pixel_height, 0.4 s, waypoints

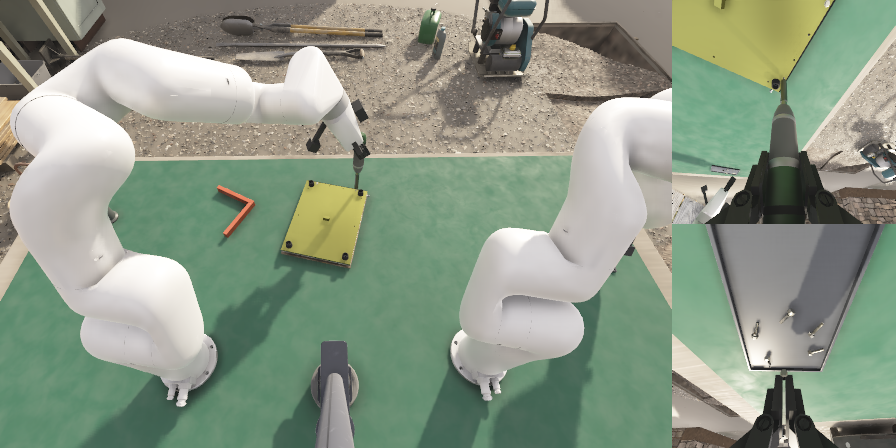R 724 739 494, 8 93 36, -98 0 21, 3. L 60 592 624, 44 89 12, -25 0 97, 29. Camera 795, 0 84 55, 100 0 0

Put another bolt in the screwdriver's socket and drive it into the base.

R605216071500500500501 L358145205500500500471
